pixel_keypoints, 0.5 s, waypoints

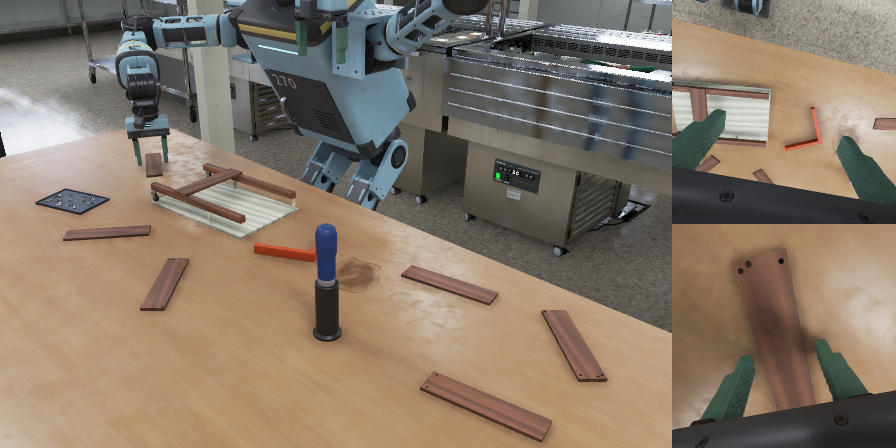R -517 -182 1730, 1 89 45, -96 14 -26, 60. L -32 -365 1315, 0 90 44, 70 32 -64, 110. Base. Camera 619, 0 -90 -44

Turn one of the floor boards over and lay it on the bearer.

R311345503332404503303409503 L484157500
